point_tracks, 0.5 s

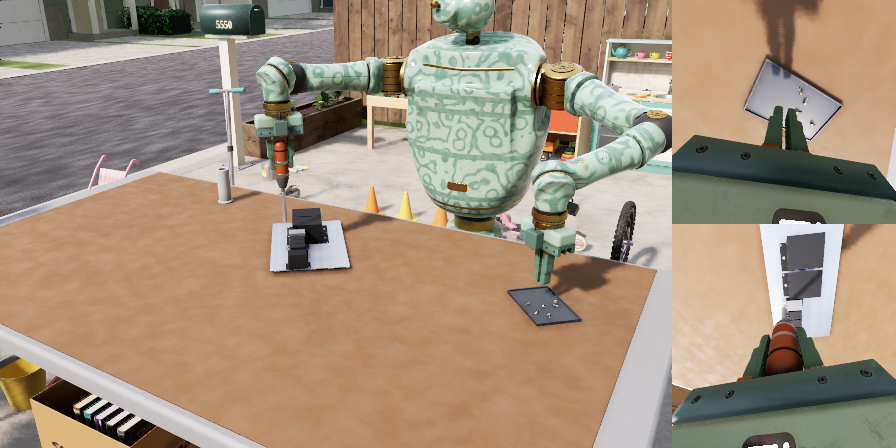R -134 -149 1530, 3 93 36, 98 -11 19, 35. L 435 112 1312, 3 93 38, 44 33 -84, 6. Base. Camera 662, -3 -93 -37
0: (277.2, 113.8, 1.487)
1: (269.2, 163.3, 1.525)
2: (291.4, 161.3, 1.535)
10: (547.3, 223.2, 1.267)
11: (545.9, 278.4, 1.301)
12: (537.1, 273.4, 1.323)
base: (0.000, 0.000, 0.000)

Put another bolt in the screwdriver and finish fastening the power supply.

0: (277.2, 113.3, 1.486)
1: (276.4, 162.2, 1.528)
2: (284.4, 161.5, 1.532)
10: (551.8, 226.8, 1.247)
11: (552.9, 281.1, 1.288)
12: (538.7, 279.3, 1.297)
